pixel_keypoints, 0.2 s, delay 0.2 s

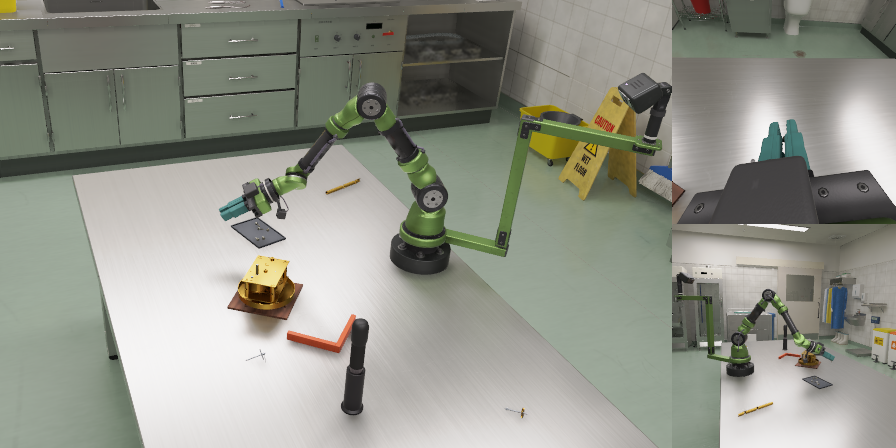R -304 -29 1952, -90 44 7, -29 -70 65, 8. Camera 1079, 7 -87 -50

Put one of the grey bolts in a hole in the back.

R440466481402502460399496458
